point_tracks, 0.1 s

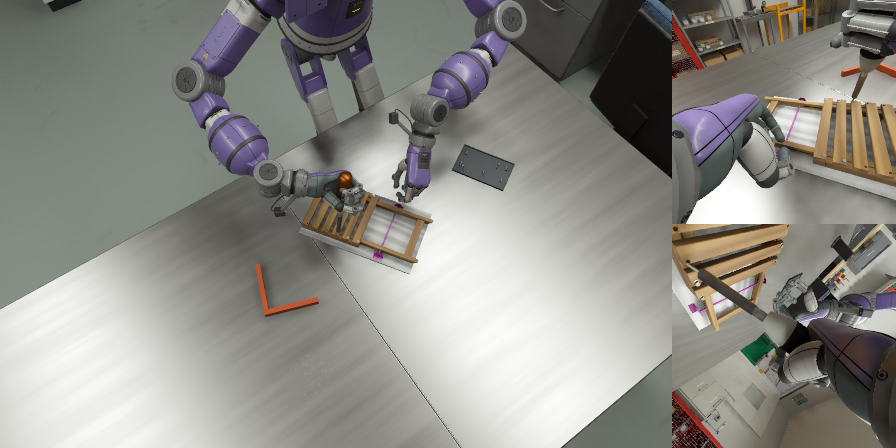R 62 -35 1043, 74 56 -37, 65 -51 56, 0, tips 35 63 103, 20 36 70, 5 36 69, -9 32 63. L 155 -81 1205, -39 50 78, -22 -87 45, 3, tips 17 -34 106, 18 -60 108, 7 -43 74, -10 -40 66. Base. Camera 1100, -3 -45 -89
0: (323.4, 179.2, 1.087)
1: (360.3, 209.7, 1.037)
2: (365.9, 205.3, 1.048)
3: (0.035, 0.063, 0.103)
4: (0.020, 0.036, 0.070)
5: (0.005, 0.036, 0.069)
6: (-0.009, 0.032, 0.063)
10: (419.9, 163.6, 1.112)
11: (394.0, 187.8, 1.210)
12: (396.5, 195.2, 1.200)
13: (0.017, -0.034, 0.106)
14: (0.018, -0.060, 0.108)
15: (0.007, -0.043, 0.074)
16: (-0.010, -0.040, 0.066)
base: (0.000, 0.000, 0.000)

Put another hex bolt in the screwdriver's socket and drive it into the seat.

0: (323.3, 179.3, 1.087)
1: (360.2, 210.0, 1.038)
2: (365.7, 205.6, 1.050)
3: (0.035, 0.066, 0.102)
4: (0.021, 0.045, 0.056)
5: (0.005, 0.045, 0.057)
6: (-0.011, 0.043, 0.053)
10: (419.9, 163.5, 1.112)
11: (394.0, 187.7, 1.210)
12: (396.5, 195.0, 1.200)
14: (0.018, -0.059, 0.108)
